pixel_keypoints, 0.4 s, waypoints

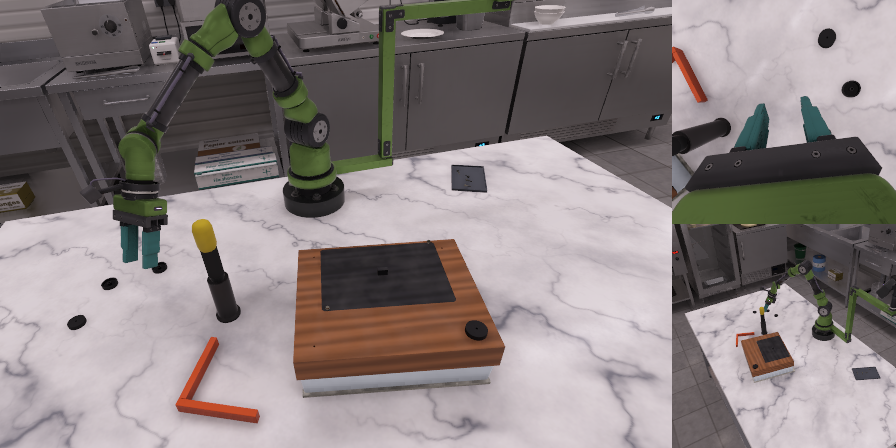R -386 68 780, -10 98 19, -89 -17 42, 46. Camera 592, -5 -81 -58

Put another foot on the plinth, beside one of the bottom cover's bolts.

R300467534327547578300543560
